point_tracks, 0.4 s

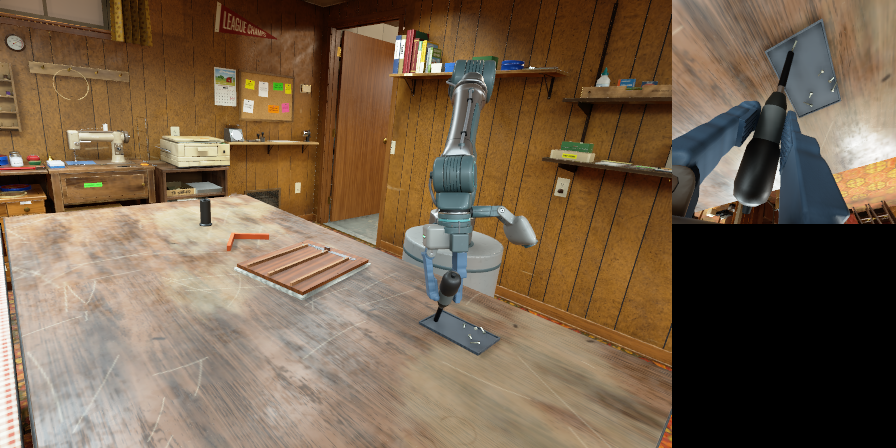R 242 148 785, 2 99 11, 100 -2 -2, 30. Base. Camera 1213, 7 -96 -28
0: (452.9, 237.2, 0.771)
1: (439.9, 294.8, 0.786)
2: (464.2, 294.4, 0.785)
base: (0.000, 0.000, 0.000)

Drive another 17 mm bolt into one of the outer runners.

0: (456.9, 237.9, 0.771)
1: (447.6, 295.8, 0.784)
2: (466.6, 294.1, 0.789)
